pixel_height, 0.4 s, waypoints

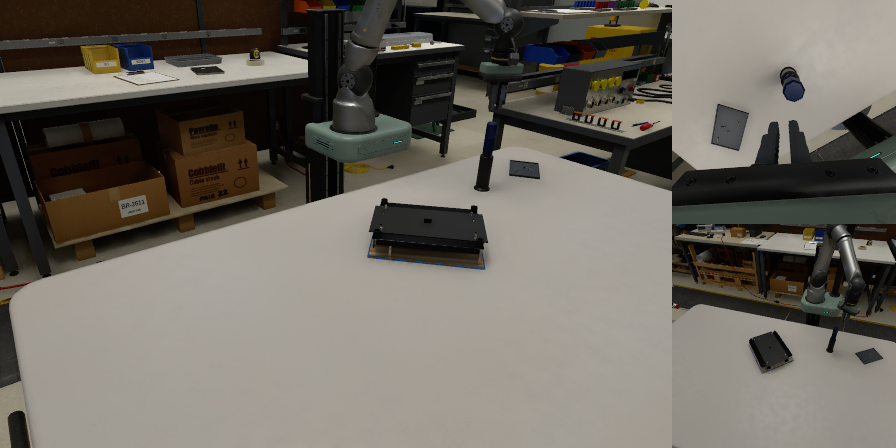R 473 326 1407, 0 100 0, -100 0 -9, 12. Base. Camera 576, 0 46 89, 100 -1 0

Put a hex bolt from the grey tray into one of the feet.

R494104250500500500500 B501602500
